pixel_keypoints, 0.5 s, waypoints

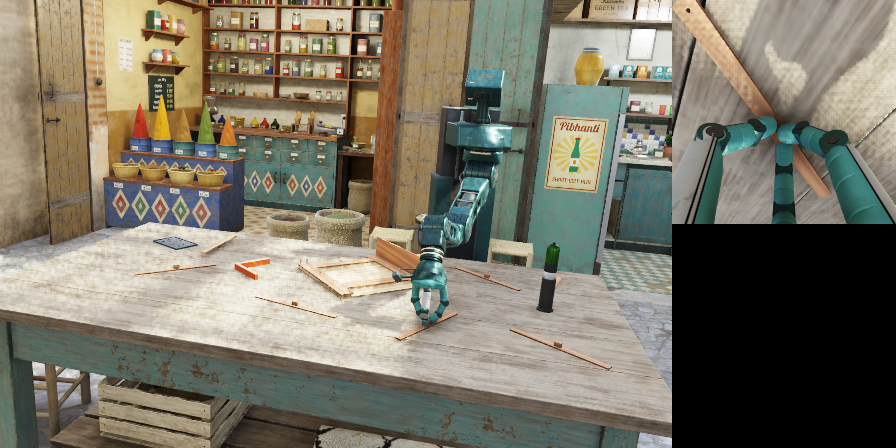R 239 250 1526, -4 97 23, 25 -21 94, 7, tips 0 -17 152, 1 1 149, -14 8 151. Base. Camera 605, 5 -97 -23

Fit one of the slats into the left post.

R593564497589630499589626494t500510496i494497496m513493494 B500500500
